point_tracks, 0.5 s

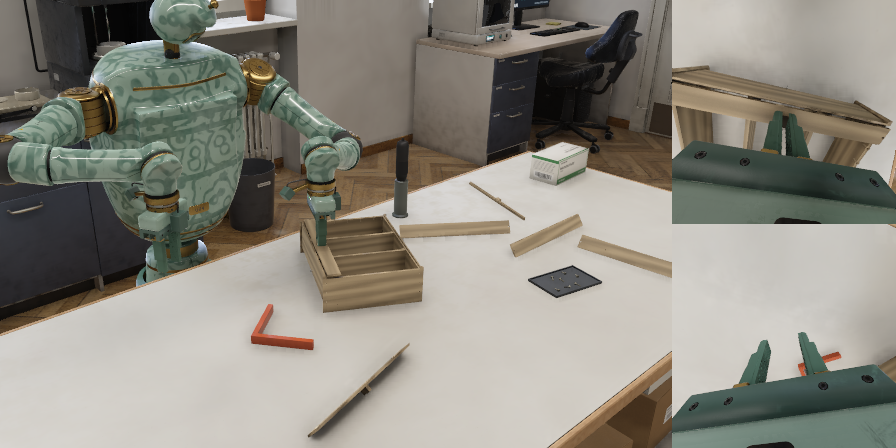R -344 76 1457, 1 91 41, 34 -39 85, 40. L -35 37 1688, 0 91 41, -21 -40 89, 7. Base. Camera 834, 0 -91 -41
0: (161.9, 206.3, 1.408)
1: (160.3, 266.4, 1.432)
2: (176.0, 253.7, 1.483)
10: (319.7, 191.5, 1.639)
11: (319.2, 236.0, 1.700)
12: (321.3, 240.7, 1.676)
base: (0.000, 0.000, 0.000)

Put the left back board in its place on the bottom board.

10: (319.3, 193.3, 1.641)
11: (319.3, 238.2, 1.699)
12: (320.9, 241.7, 1.681)
